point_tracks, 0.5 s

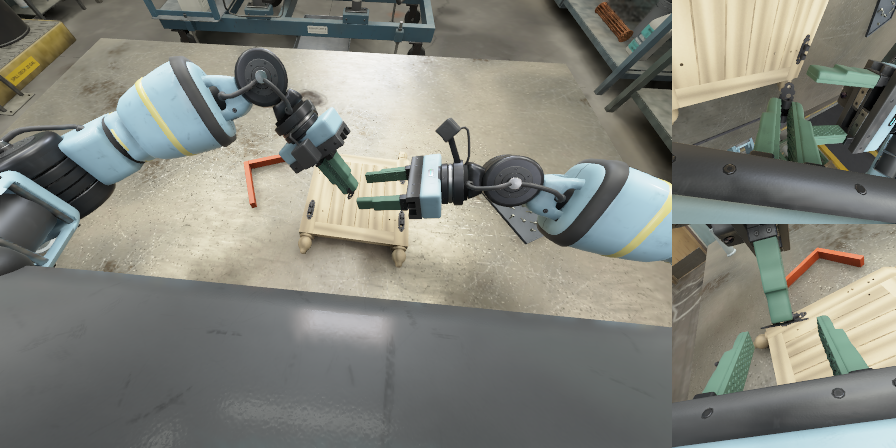R 59 -62 436, -91 1 42, 28 -73 63, 63. L 22 -72 442, 61 65 45, 74 -26 -62, 9. Base. Head 5 63. Camera 1250, 0 -46 -89
0: (439.7, 183.3, 0.385)
1: (362.8, 204.0, 0.410)
2: (371.9, 174.8, 0.462)
10: (302.9, 130.1, 0.387)
11: (353.1, 180.9, 0.433)
12: (341.1, 186.5, 0.451)
base: (0.000, 0.000, 0.000)
head: (0.095, 1.093)

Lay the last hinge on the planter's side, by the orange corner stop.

0: (441.7, 206.4, 0.340)
1: (366.0, 239.7, 0.397)
2: (375.4, 205.1, 0.439)
10: (306.9, 116.2, 0.406)
11: (339.7, 169.2, 0.484)
12: (328.3, 171.3, 0.495)
